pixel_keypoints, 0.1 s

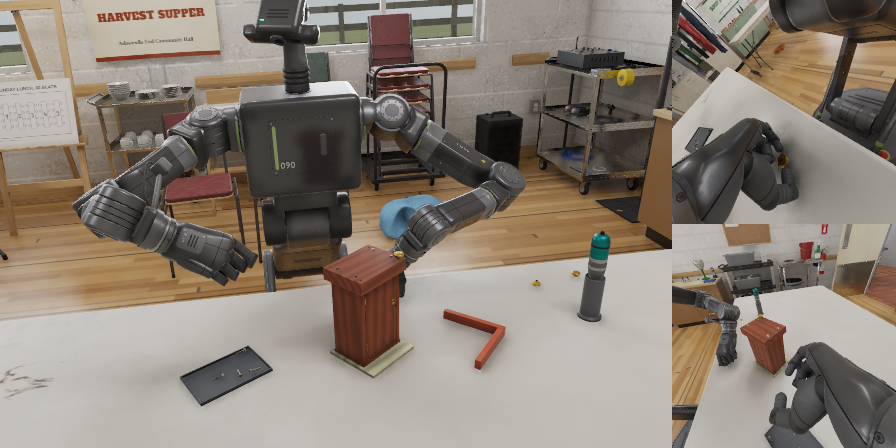R -176 70 926, 28 45 85, 92 11 -37, 15, tips 17 26 106, 17 69 107, 6 43 74, -10 40 66, -22 39 59. L 110 173 1236, 6 91 40, 98 3 -21, 15, tips 18 -26 106, 17 -68 108, 6 -44 74, -10 -40 66, -21 -39 60. Base. Camera 654, -5 -92 -40

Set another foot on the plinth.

R366514500390555501409560499t500500500m500500500r500500500l500500499 L544540500553609500538608500t500499501i500502500m500500500r500500500l500500500 B500500500
